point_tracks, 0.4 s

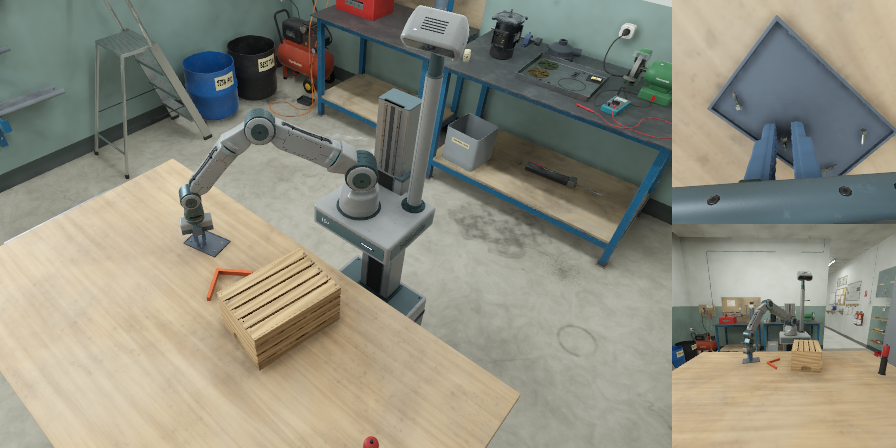R -503 69 1865, -1 73 68, 96 -19 22, 13. Base. Camera 1351, 2 -73 -68
0: (194.4, 217.8, 1.783)
1: (195.7, 242.3, 1.862)
2: (204.7, 240.6, 1.869)
base: (0.000, 0.000, 0.000)

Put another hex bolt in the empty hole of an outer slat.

0: (194.5, 218.7, 1.784)
1: (195.7, 243.2, 1.863)
2: (204.7, 241.4, 1.870)
